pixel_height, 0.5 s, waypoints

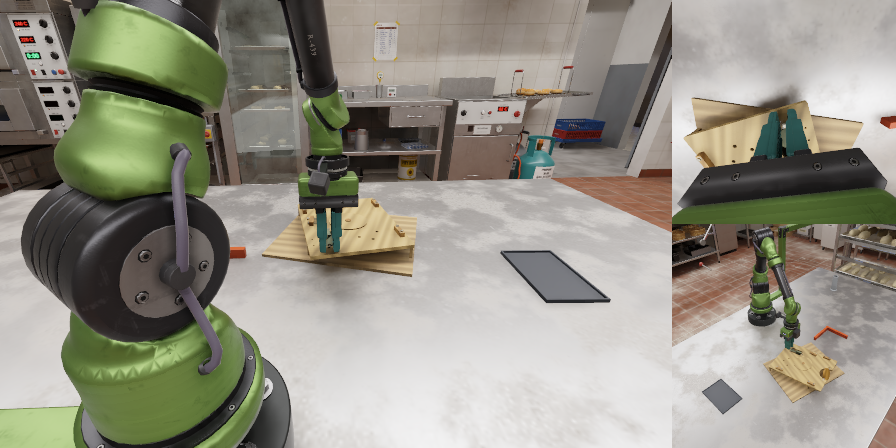R -15 264 483, 0 100 -5, -100 0 -8, 12. Camera 314, -1 43 90, 100 1 0

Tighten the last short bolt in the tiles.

R328242050500500500494
